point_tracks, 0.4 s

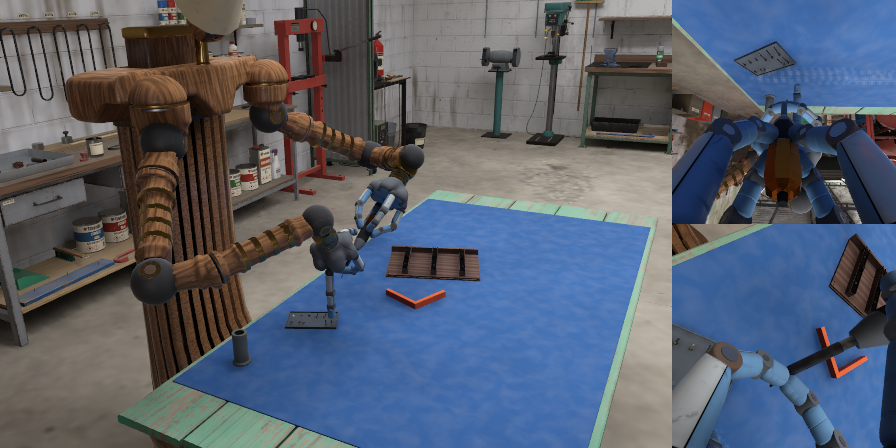R 23 137 1779, 24 51 82, 94 9 -33, 0, tips 0 -7 162, 129 0 170, 0 7 162, -136 0 166. L 96 13 1834, -49 79 -37, 81 57 12, 24, tips 0 20 179, 22 0 178, 0 -24 179, -22 0 179. Base. Camera 866, -3 -94 -33
0: (332.6, 250.7, 1.680)
1: (339.6, 270.3, 1.782)
2: (346.1, 271.1, 1.776)
3: (0.000, -0.007, 0.162)
4: (0.129, 0.000, 0.170)
5: (0.000, 0.007, 0.162)
6: (-0.136, 0.000, 0.166)
10: (386.3, 196.3, 1.878)
11: (373.6, 231.8, 1.837)
12: (361.4, 223.3, 1.831)
13: (0.000, 0.020, 0.179)
14: (0.022, 0.000, 0.178)
15: (0.000, -0.024, 0.179)
16: (-0.022, 0.000, 0.179)
base: (0.000, 0.000, 0.000)

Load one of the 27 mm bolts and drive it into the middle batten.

0: (332.2, 250.6, 1.680)
1: (339.3, 270.1, 1.782)
2: (345.8, 270.9, 1.775)
3: (0.000, -0.006, 0.161)
5: (0.000, 0.004, 0.160)
6: (-0.137, 0.000, 0.165)
10: (386.3, 195.8, 1.876)
11: (372.1, 229.2, 1.827)
12: (363.3, 225.4, 1.837)
13: (-0.004, -0.005, 0.164)
14: (-0.006, 0.000, 0.161)
15: (-0.002, 0.012, 0.156)
16: (0.015, 0.000, 0.153)
